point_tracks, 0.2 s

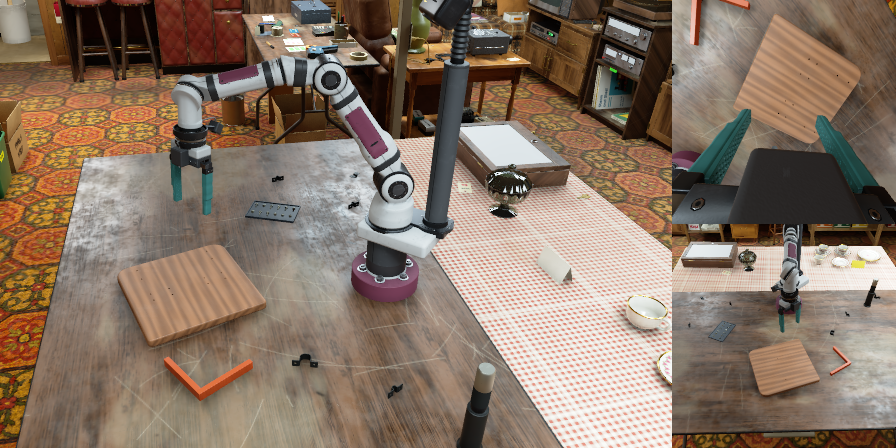R -315 -48 1318, -9 87 48, -81 -34 47, 80. Camera 932, 3 -85 -52
0: (189.8, 149.9, 1.261)
1: (207.3, 208.6, 1.295)
2: (175.2, 193.7, 1.342)

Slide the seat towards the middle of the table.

0: (174.0, 163.3, 1.273)
1: (186.5, 222.8, 1.300)
2: (157.4, 205.7, 1.350)
